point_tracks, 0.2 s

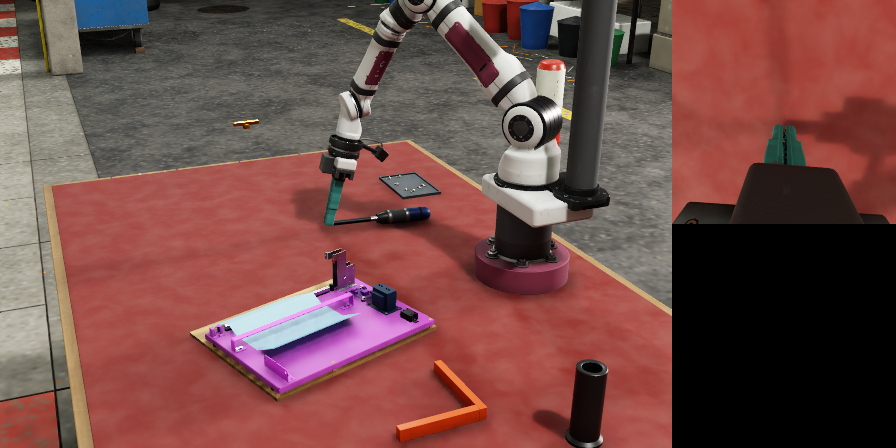R -14 -12 1766, -21 93 30, -23 -34 91, 2. Camera 1456, -2 -92 -38
0: (340.5, 162.4, 1.730)
1: (329.4, 219.2, 1.756)
2: (327.1, 215.7, 1.776)

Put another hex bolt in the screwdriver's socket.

0: (339.0, 160.6, 1.747)
1: (329.8, 218.3, 1.758)
2: (327.8, 216.3, 1.777)
